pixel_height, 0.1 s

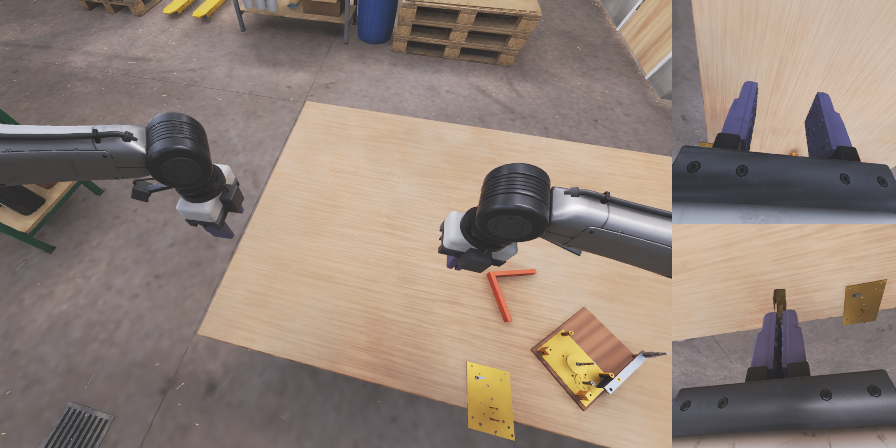R 216 439 185, 0 100 1, 97 0 -25, 3. L -206 424 256, 0 100 0, 14 0 99, 45. Base. Head 8 60. Camera 723, 0 87 50, 100 0 0

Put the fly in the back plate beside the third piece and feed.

R473270267500527500497 L226219299 B500500500
